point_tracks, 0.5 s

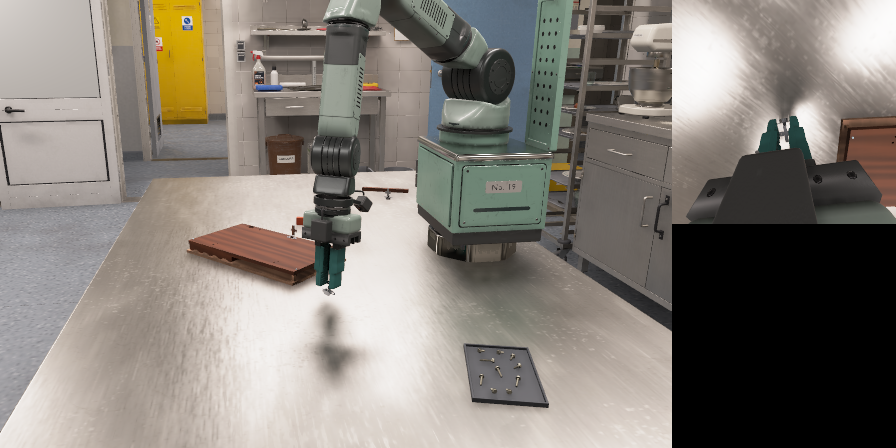R -13 100 1068, -6 98 19, -86 -15 48, 17. Camera 443, 0 -96 -29
0: (331.6, 213.2, 1.044)
1: (336.5, 280.5, 1.059)
2: (319.0, 276.6, 1.076)

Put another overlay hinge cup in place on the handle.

0: (316.1, 216.6, 1.032)
1: (332.2, 277.4, 1.074)
2: (320.2, 273.3, 1.093)
